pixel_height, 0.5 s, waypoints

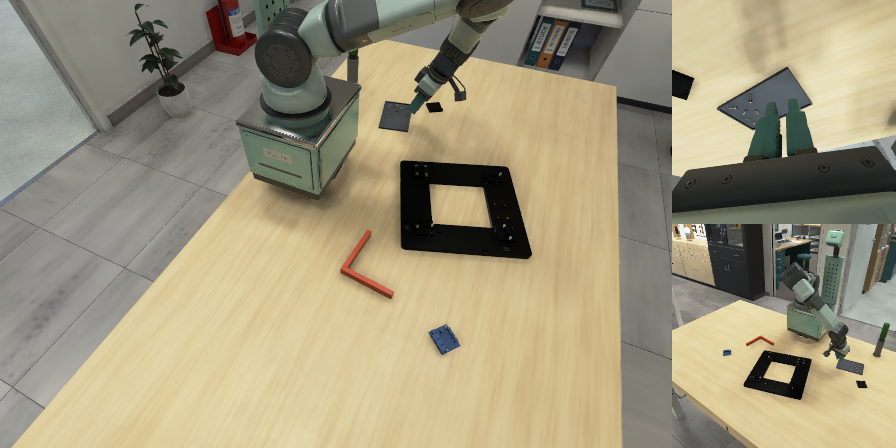R 233 654 954, -33 92 20, -57 -3 -82, 12. Camera 743, -1 79 61, 100 1 0

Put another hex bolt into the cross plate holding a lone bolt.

R391100056518472528500
